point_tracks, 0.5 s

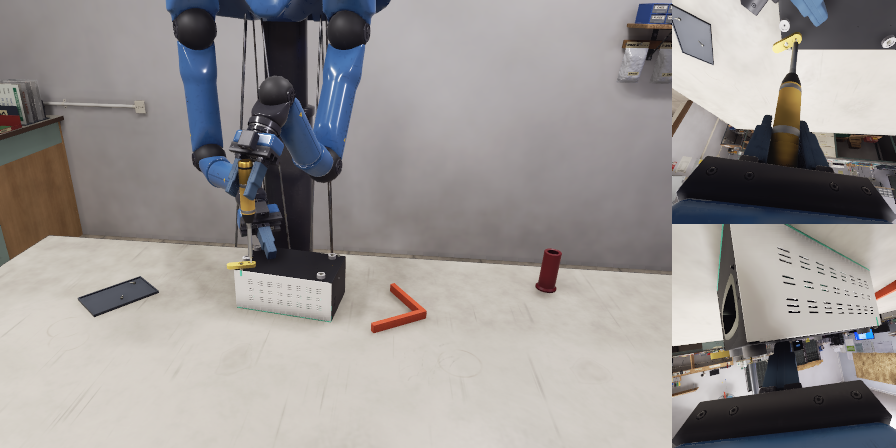R -146 62 1110, 35 73 -58, 92 -14 37, 0. L -191 -67 998, -29 93 -22, 89 19 -41, 34. Base. Camera 609, 1 -92 -39
0: (255.9, 212.1, 1.180)
1: (265.5, 251.2, 1.107)
2: (274.1, 249.8, 1.114)
10: (259.7, 136.8, 1.024)
11: (251.3, 192.1, 0.987)
12: (229.4, 187.8, 1.009)
base: (0.000, 0.000, 0.000)

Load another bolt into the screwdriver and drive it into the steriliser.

0: (255.9, 214.6, 1.183)
1: (264.8, 254.8, 1.111)
2: (274.3, 253.2, 1.119)
10: (259.5, 135.2, 1.022)
11: (249.1, 190.2, 0.987)
12: (231.1, 186.7, 1.005)
